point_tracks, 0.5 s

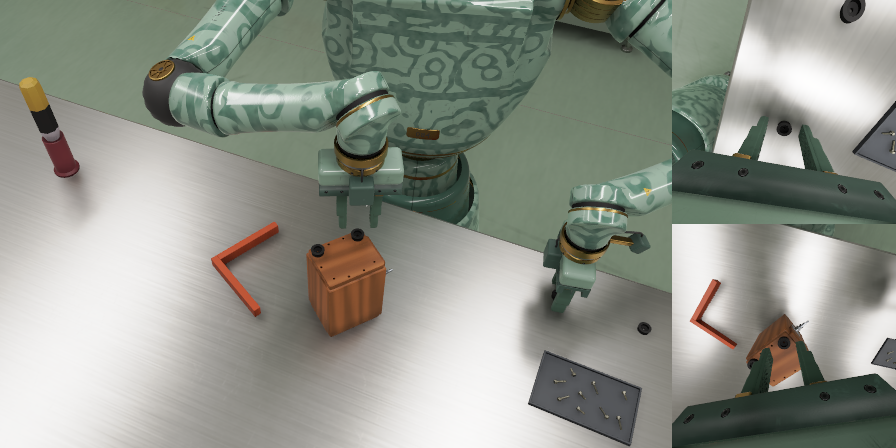R 32 -9 965, 0 64 77, 100 -2 2, 34. L 368 112 1093, 0 63 77, -23 76 -62, 44. Base. Camera 933, 0 -63 -78
0: (359.6, 158.2, 0.873)
1: (338.7, 217.5, 0.965)
2: (375.6, 216.7, 0.966)
10: (579.1, 247.1, 1.000)
11: (558.1, 307.3, 1.074)
12: (558.8, 275.6, 1.113)
base: (0.000, 0.000, 0.000)

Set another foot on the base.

0: (359.5, 158.4, 0.873)
1: (338.7, 217.7, 0.965)
2: (375.6, 216.9, 0.966)
10: (579.2, 246.9, 1.000)
11: (558.4, 296.1, 1.087)
12: (558.6, 286.1, 1.100)
